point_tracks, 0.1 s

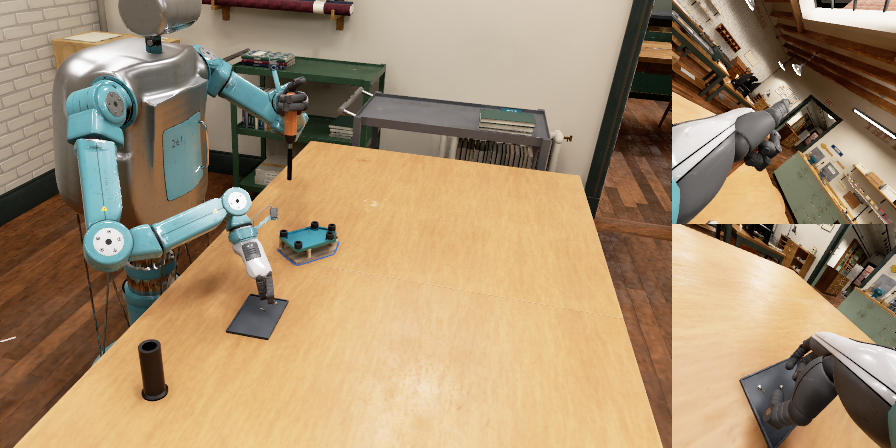R -154 165 1318, 16 85 50, 31 44 -85, 23, tips 17 21 107, 16 73 108, 6 44 74. L -137 -263 1261, -49 25 -83, -87 -20 46, 0, tips 65 -95 80, 23 -37 62, 5 -34 59. Base. Camera 783, 4 -89 -45
0: (255.4, 251.9, 1.258)
1: (265.4, 290.6, 1.336)
2: (269.2, 300.8, 1.300)
3: (0.017, 0.021, 0.107)
4: (0.016, 0.073, 0.108)
5: (0.006, 0.044, 0.074)
10: (302.0, 98.3, 1.361)
11: (268.3, 101.6, 1.266)
12: (275.9, 102.6, 1.257)
13: (0.065, -0.095, 0.080)
14: (0.023, -0.037, 0.062)
15: (0.005, -0.034, 0.059)
base: (0.000, 0.000, 0.000)

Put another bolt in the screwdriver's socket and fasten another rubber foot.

0: (256.3, 253.0, 1.260)
1: (266.5, 292.7, 1.333)
2: (269.6, 300.5, 1.306)
3: (0.017, 0.030, 0.104)
4: (0.018, 0.065, 0.105)
5: (0.006, 0.044, 0.072)
10: (302.1, 97.9, 1.361)
11: (268.4, 101.4, 1.266)
12: (275.9, 102.3, 1.257)
13: (0.064, -0.095, 0.079)
14: (0.022, -0.040, 0.059)
15: (0.005, -0.039, 0.054)
